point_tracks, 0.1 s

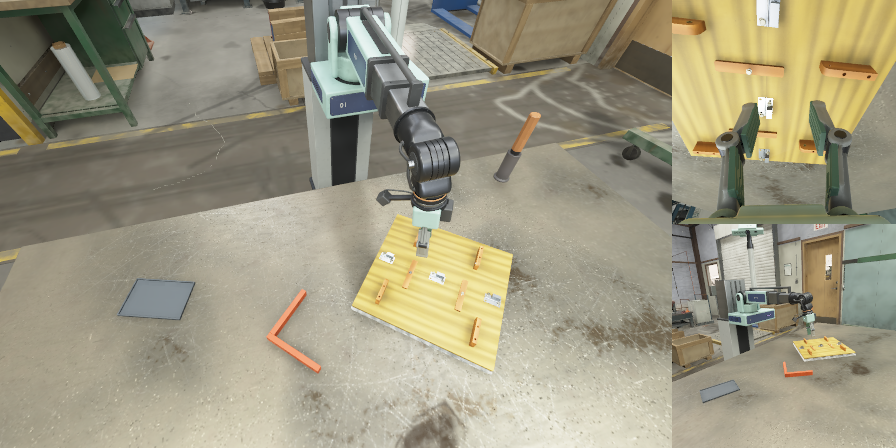R 203 41 698, 14 68 72, 32 -72 61, 48. Base. Camera 670, -1 -64 -77
0: (427.4, 203.1, 0.611)
1: (421.0, 252.3, 0.677)
2: (425.2, 230.1, 0.718)
base: (0.000, 0.000, 0.000)

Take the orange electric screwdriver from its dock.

0: (449.8, 175.2, 0.608)
1: (442.9, 227.5, 0.673)
2: (440.6, 206.1, 0.718)
